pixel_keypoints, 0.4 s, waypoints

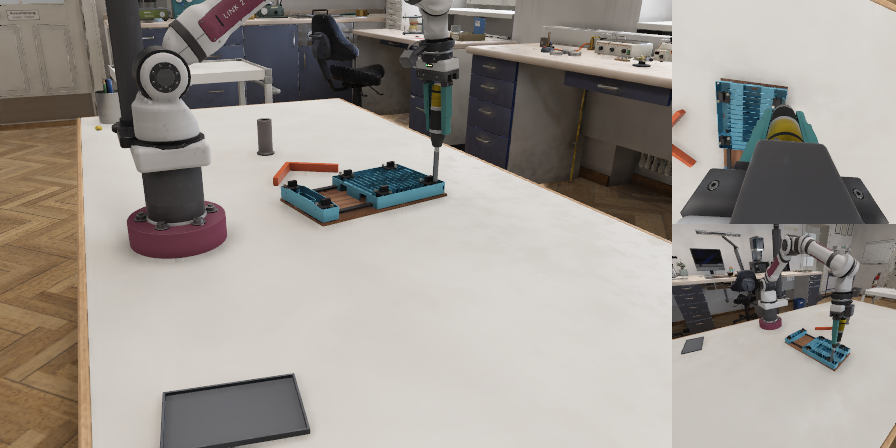R 209 -200 1207, 9 90 43, 58 30 -76, 33. Camera 1186, 0 -93 -38

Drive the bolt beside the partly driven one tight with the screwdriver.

R599268502597355492605357512
